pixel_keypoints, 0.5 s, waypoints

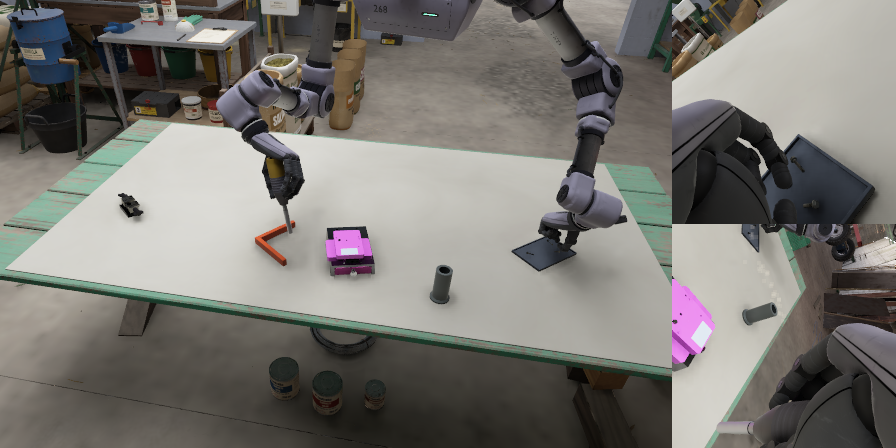R -123 -71 1118, -2 100 7, 99 3 -12, 24, tips 15 25 124, 22 64 125, 5 64 125, -12 59 122, -31 59 109. L 596 58 1315, -2 80 60, 19 60 -78, 1, tips 16 -35 108, 22 -58 109, 5 -44 74, -11 -40 66, -27 -38 59. Base. Camera 827, 1 -82 -58

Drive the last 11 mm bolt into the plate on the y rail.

R447373500440452499452452500t505538484i499480492m499485494r500500500l500500500 L729489512719547510714537514t500501500i500500500m500500499r500500499l500500500 B500500500
